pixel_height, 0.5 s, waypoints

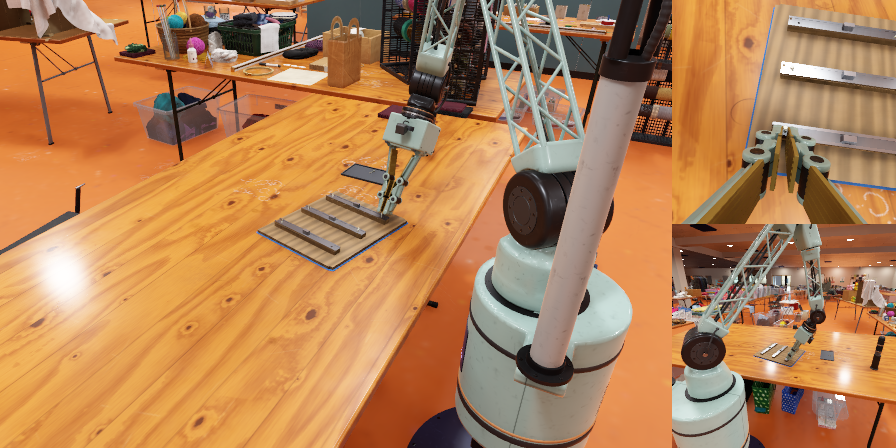R 143 680 1274, -30 88 -36, -75 1 66, 6. Base. Camera 728, 0 50 87, 100 -1 0

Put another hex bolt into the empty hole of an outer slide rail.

R386206043500500501494 B500500500
